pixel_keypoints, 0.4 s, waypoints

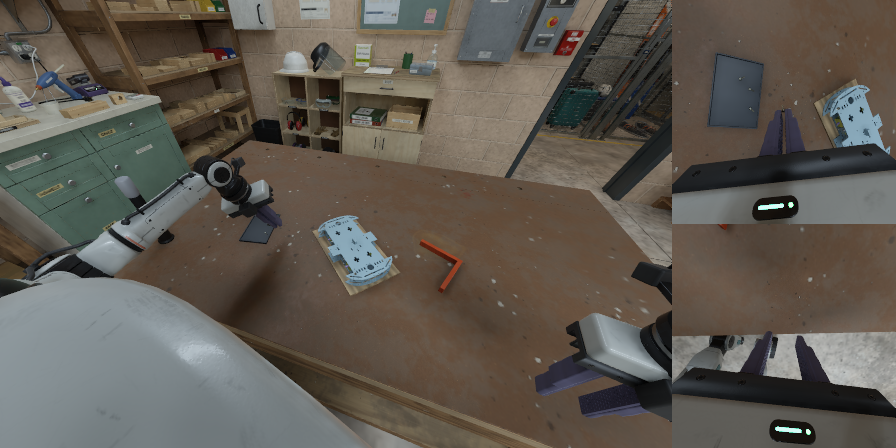R 344 255 334, 0 73 68, 88 32 -34, 44. L -190 -4 715, 31 43 85, 92 -34 -17, 6. Base. Head 33 43. Camera 558, 0 -73 -68

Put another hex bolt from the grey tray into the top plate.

R802719501 L423483469453497476450504472 B500500500
